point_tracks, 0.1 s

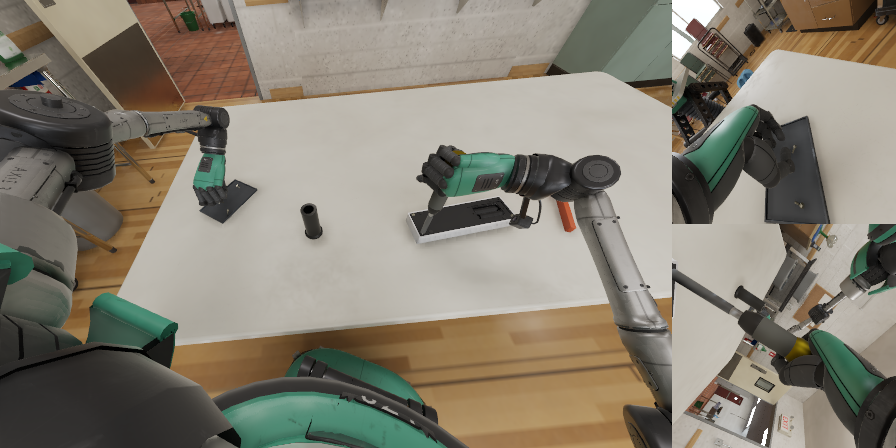R 169 -121 434, -50 -60 63, -85 46 -24, 0, tips 36 66 101, 20 36 71, 6 35 69, -9 32 63, -22 32 59. L -341 -70 656, 4 61 79, 24 -78 58, 4, tips 18 -33 106, 18 -61 107, 6 -43 74, -10 -41 66, -22 -39 60. Base. Head 20 46. Camera 496, -5 -58 -81
0: (478.2, 192.2, 0.358)
1: (426.3, 158.6, 0.436)
2: (418.4, 162.7, 0.431)
3: (0.036, 0.066, 0.101)
4: (0.020, 0.036, 0.071)
5: (0.006, 0.035, 0.069)
6: (-0.009, 0.032, 0.063)
7: (-0.022, 0.032, 0.059)
10: (196.6, 166.0, 0.561)
11: (220.6, 196.3, 0.663)
12: (216.2, 202.2, 0.649)
13: (0.018, -0.033, 0.106)
14: (0.018, -0.061, 0.107)
15: (0.006, -0.043, 0.074)
16: (-0.010, -0.041, 0.066)
17: (-0.022, -0.039, 0.060)
base: (0.000, 0.000, 0.000)
head: (0.347, 0.803)

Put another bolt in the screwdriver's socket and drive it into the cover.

0: (477.4, 192.8, 0.360)
1: (425.8, 159.3, 0.438)
2: (417.9, 163.4, 0.433)
3: (0.033, 0.069, 0.100)
4: (0.022, 0.044, 0.056)
5: (0.005, 0.045, 0.057)
6: (-0.011, 0.044, 0.054)
7: (-0.023, 0.039, 0.048)
10: (196.4, 166.0, 0.560)
11: (220.5, 196.4, 0.662)
12: (216.1, 202.2, 0.649)
13: (0.018, -0.033, 0.107)
14: (0.018, -0.061, 0.108)
16: (-0.010, -0.041, 0.065)
17: (-0.021, -0.039, 0.060)
